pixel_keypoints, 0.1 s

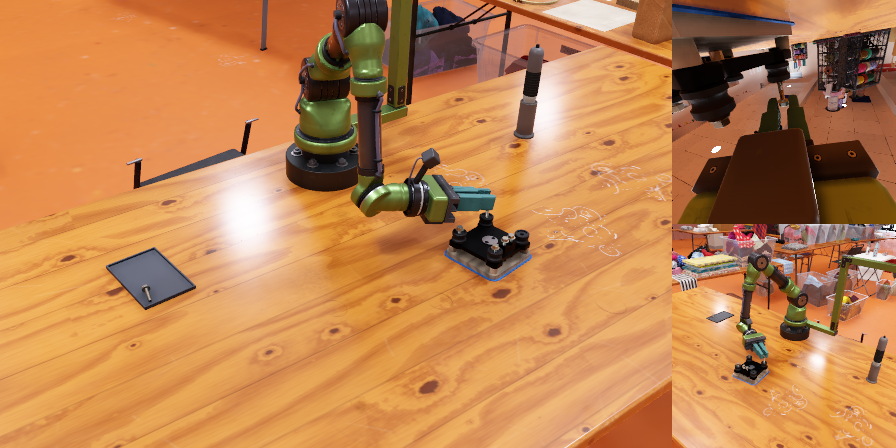R 272 -45 1421, 96 1 27, -23 -50 84, 14. Camera 815, 1 -84 -54

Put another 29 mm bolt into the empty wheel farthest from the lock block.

R586459501648465505644458497
